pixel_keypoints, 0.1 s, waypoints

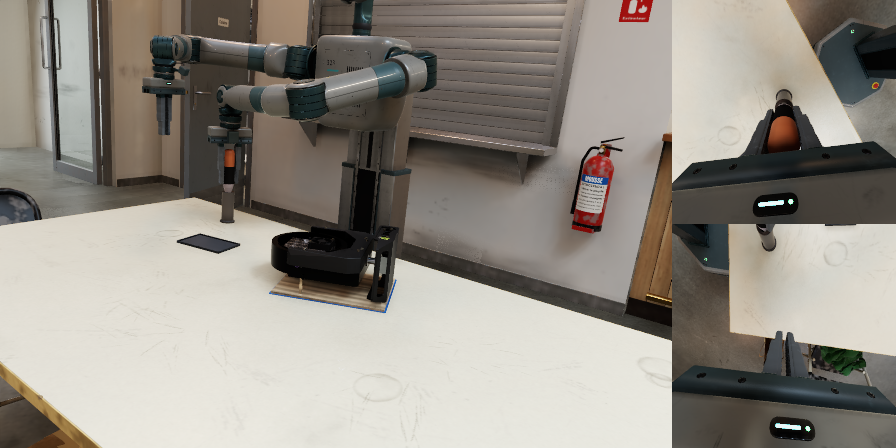R -557 -301 1752, -8 96 26, -60 16 -78, 7. L -342 -141 1722, -8 96 27, 90 -5 44, 35. Base. Camera 475, 8 -96 -26

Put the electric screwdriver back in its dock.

R329304500334360502324361498 L394377500399432499386433502
